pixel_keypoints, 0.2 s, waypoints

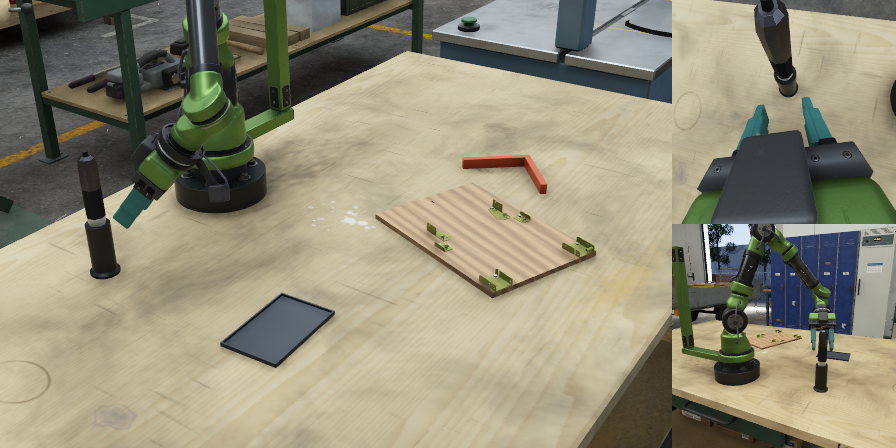R -305 -24 1337, -59 62 52, 25 -47 85, 50. Camera 1503, -2 -88 -48

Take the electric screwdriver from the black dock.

R334400499283489503306458502
